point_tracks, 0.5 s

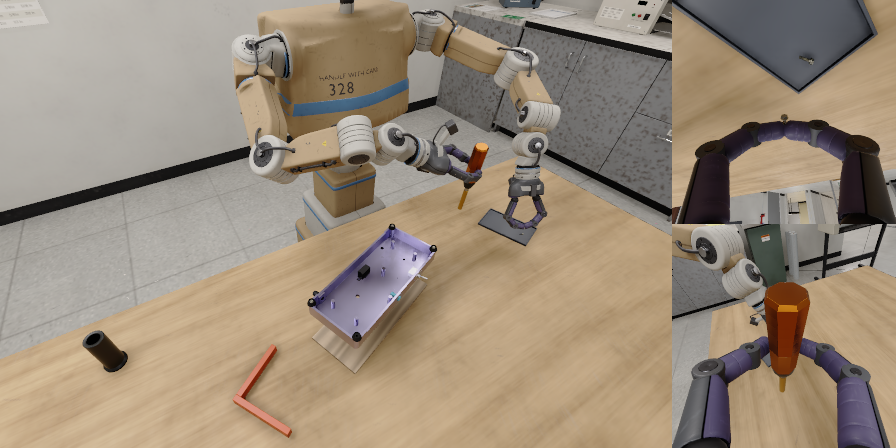R 315 -132 766, 90 12 41, 17 78 -60, 22, tips 0 -19 145, 0 19 146. L 532 15 944, 9 96 28, 100 -9 0, 0, tips 0 8 129, 0 -6 130. Base. Camera 717, -2 -74 -68
0: (430.6, 155.3, 0.717)
1: (467.9, 159.6, 0.778)
2: (475.5, 172.0, 0.753)
3: (0.000, -0.019, 0.145)
4: (0.000, 0.019, 0.146)
10: (525.3, 186.6, 0.910)
11: (525.9, 228.0, 0.944)
12: (518.9, 228.7, 0.944)
13: (0.000, 0.008, 0.129)
14: (0.000, -0.006, 0.130)
base: (0.000, 0.000, 0.000)

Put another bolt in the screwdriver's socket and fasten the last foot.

0: (430.6, 155.2, 0.716)
1: (469.2, 161.6, 0.773)
2: (474.2, 169.5, 0.757)
3: (0.000, 0.008, 0.132)
4: (0.000, -0.020, 0.122)
10: (525.2, 187.6, 0.905)
11: (528.4, 230.3, 0.926)
12: (522.8, 231.3, 0.920)
13: (0.000, 0.004, 0.127)
14: (0.000, 0.001, 0.126)
